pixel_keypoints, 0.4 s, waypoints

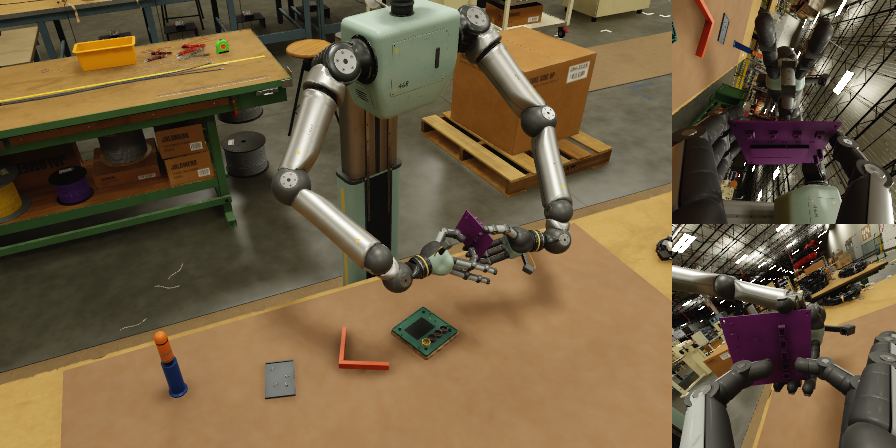R 349 52 1467, 85 -34 40, 50 76 -41, 21, tips 0 -20 129, 23 100 131, 0 19 131, -23 102 129. L 379 51 1480, -97 3 -25, 19 -58 -79, 99, tips 0 61 145, 23 -53 147, 0 -56 147, -23 -58 147. Base. Camera 1190, -5 -81 -59

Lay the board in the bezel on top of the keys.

R604552509632515510644536508t500500500i500503497m500500500r500500500 L681525500650511504634543496t500490501i500501500m500507501r500509501
